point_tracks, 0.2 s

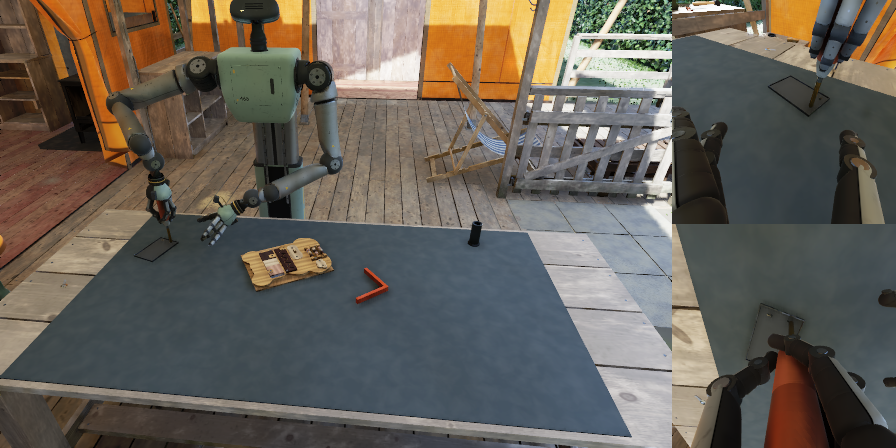R -693 -27 1717, -4 89 46, 100 2 4, 25, tips 0 -14 143, 23 -8 143, 0 29 148, -23 -2 145. L -536 18 1725, -85 52 -5, -34 -49 80, 126, tips 0 76 145, 23 -102 130, 0 -74 147, -23 -102 129. Base. Camera 987, 0 -86 -52
0: (157.1, 188.6, 1.662)
1: (155.9, 216.2, 1.716)
2: (167.3, 216.5, 1.718)
3: (0.000, -0.014, 0.143)
4: (0.023, -0.008, 0.143)
5: (0.000, 0.029, 0.148)
6: (-0.023, -0.002, 0.145)
10: (227.5, 211.9, 1.731)
11: (200.1, 218.7, 1.784)
12: (203.4, 236.7, 1.667)
13: (0.000, 0.076, 0.145)
14: (0.023, -0.102, 0.130)
15: (0.000, -0.074, 0.147)
16: (-0.023, -0.102, 0.129)
base: (0.000, 0.000, 0.000)

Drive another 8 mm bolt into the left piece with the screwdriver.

0: (157.2, 188.7, 1.663)
1: (157.8, 216.4, 1.716)
2: (165.4, 216.6, 1.718)
3: (0.000, 0.013, 0.127)
4: (0.023, -0.011, 0.142)
5: (0.000, 0.000, 0.138)
6: (-0.023, -0.004, 0.145)
10: (227.5, 211.9, 1.731)
11: (200.1, 218.7, 1.784)
12: (203.5, 236.7, 1.667)
14: (0.023, -0.103, 0.128)
